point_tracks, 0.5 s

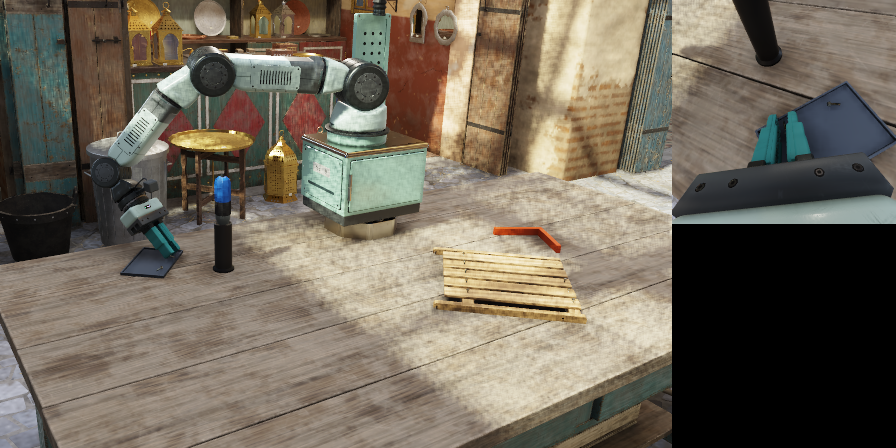R -381 59 1596, 61 79 -2, -42 30 -86, 13. Camera 645, 4 -94 -35
0: (137.5, 207.4, 1.598)
1: (173.5, 246.4, 1.610)
2: (164.5, 251.2, 1.581)

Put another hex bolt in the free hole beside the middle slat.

0: (133.6, 201.2, 1.597)
1: (171.7, 238.1, 1.604)
2: (162.7, 242.7, 1.575)
